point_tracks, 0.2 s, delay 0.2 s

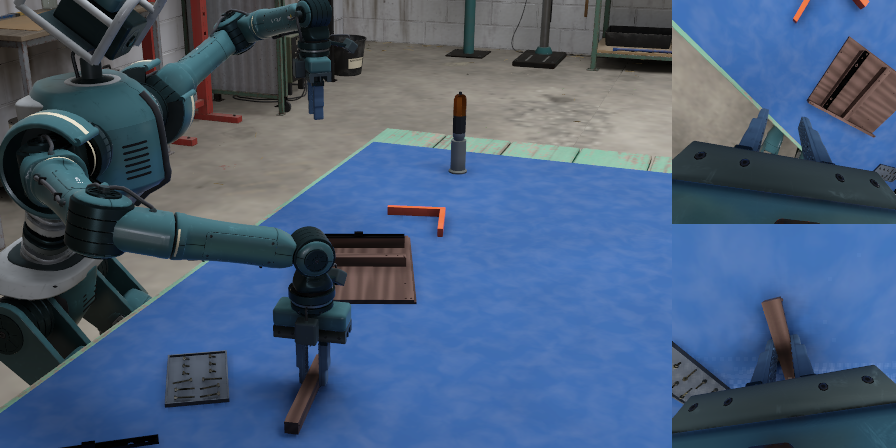R -34 233 1397, 1 93 38, 98 7 -21, 20. L -43 -244 1953, 2 93 36, 23 35 -91, 43. Base. Camera 747, -1 -93 -37
0: (311.1, 304.9, 1.352)
1: (300.3, 373.0, 1.402)
2: (325.3, 375.7, 1.393)
10: (313.6, 54.3, 1.910)
11: (318.0, 113.5, 1.925)
12: (312.0, 106.6, 1.982)
base: (0.000, 0.000, 0.000)

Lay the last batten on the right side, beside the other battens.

0: (310.5, 285.4, 1.344)
1: (305.9, 355.1, 1.391)
2: (318.7, 356.3, 1.387)
10: (313.4, 65.4, 1.876)
11: (318.8, 124.6, 1.870)
12: (313.4, 122.3, 1.929)
